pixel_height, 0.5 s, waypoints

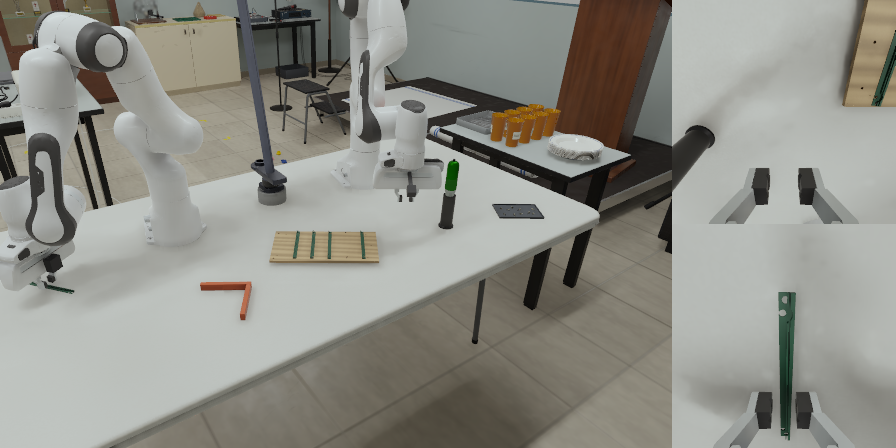R -754 762 1043, -1 100 -1, 29 1 96, 18. L 211 660 1328, 0 100 -1, -100 0 0, 22. Camera 786, 0 49 87, 100 0 0

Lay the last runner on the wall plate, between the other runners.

R047279024500500500500 L405197126500500500500
